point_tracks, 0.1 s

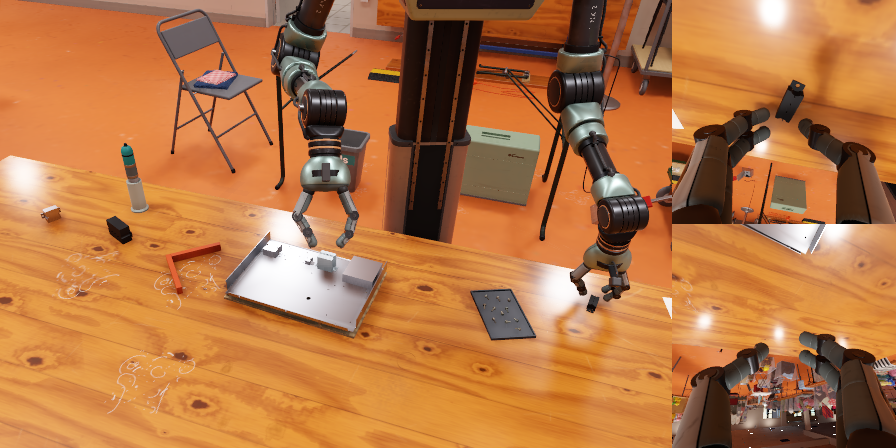R -17 27 972, 2 100 1, 100 -2 5, 33, tips 0 -26 145, 12 25 147, -12 25 147. L 579 149 1203, 11 71 69, -97 -6 22, 31, tips 0 25 146, 12 -24 147, -12 -23 146. Base. Camera 827, 2 -82 -57
0: (324.3, 171.3, 0.971)
1: (311.0, 238.3, 0.970)
2: (340.3, 237.6, 0.973)
3: (0.000, -0.026, 0.145)
4: (0.012, 0.025, 0.147)
5: (-0.012, 0.025, 0.147)
10: (607.3, 253.5, 1.120)
11: (582.3, 288.8, 1.208)
12: (606.9, 290.8, 1.197)
13: (0.000, 0.025, 0.146)
14: (0.012, -0.024, 0.147)
15: (-0.012, -0.023, 0.146)
base: (0.000, 0.000, 0.000)

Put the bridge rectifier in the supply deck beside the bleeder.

0: (324.2, 171.4, 0.971)
1: (311.0, 238.3, 0.970)
2: (340.3, 237.7, 0.973)
5: (-0.012, 0.024, 0.147)
10: (606.4, 256.9, 1.126)
11: (581.9, 291.9, 1.215)
12: (606.2, 293.7, 1.204)
15: (-0.012, -0.023, 0.147)
